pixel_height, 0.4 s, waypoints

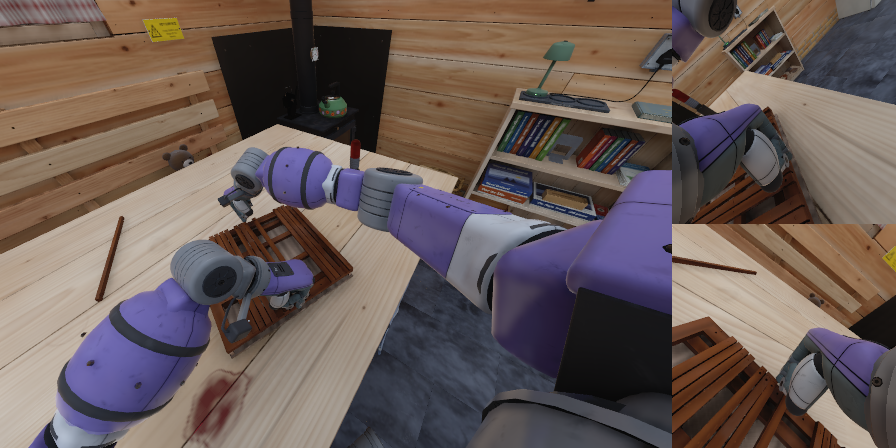R -265 450 469, 0 100 0, -77 0 64, 0, tips 21 44 80, 17 49 125, 6 44 75, -10 40 66. L -78 450 214, -1 100 0, -81 -1 -58, 0, tips 21 -44 80, 18 -46 124, 6 -44 75, -10 -40 66. Base. Head -37 45. Camera 500, 0 71 70, 100 0 0

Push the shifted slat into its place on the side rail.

R244218049500500500500t500500500i500498500m500500500 L298301050500500500500t500500500i500497500m500500499r500500500 B500500500
